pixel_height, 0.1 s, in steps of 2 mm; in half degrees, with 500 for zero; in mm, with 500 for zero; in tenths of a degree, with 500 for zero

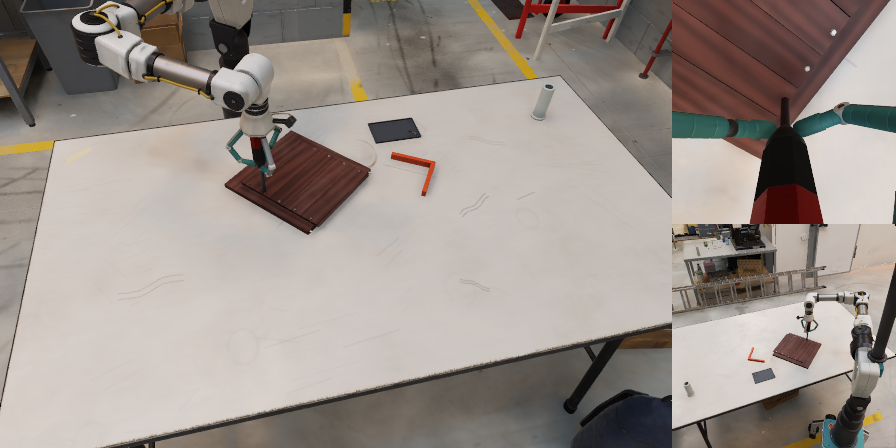R -188 925 982, -4 100 0, -52 -2 -85, 18, tips 0 -14 166, 14 8 166, -14 8 166. Base. Camera 1783, 1 76 66, 100 -1 0

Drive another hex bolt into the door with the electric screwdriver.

R261172427500500500485t500508496i483494490m519493488 B500500500
